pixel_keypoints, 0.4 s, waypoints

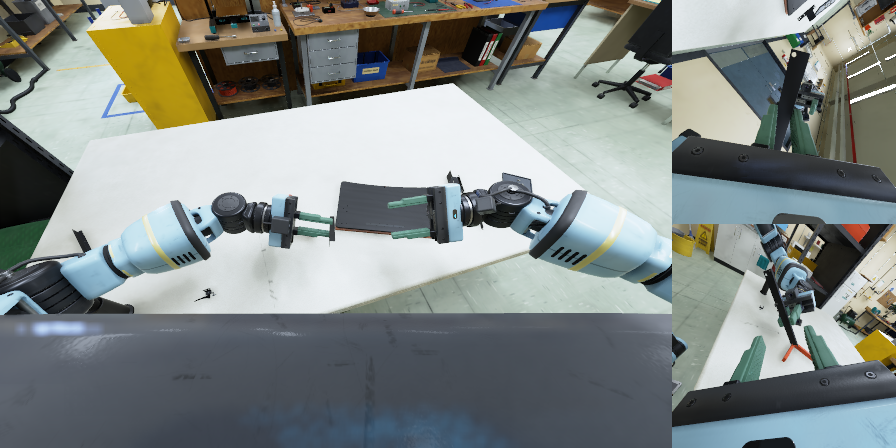R 123 -8 460, -98 14 10, -16 -97 -17, 52. L -21 7 504, 99 15 6, 16 -95 -26, 19. Base. Head 0 56. Camera 1359, 0 -56 -83

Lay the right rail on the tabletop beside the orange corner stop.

R593493530535522504534471508 L440497489495489481493510471
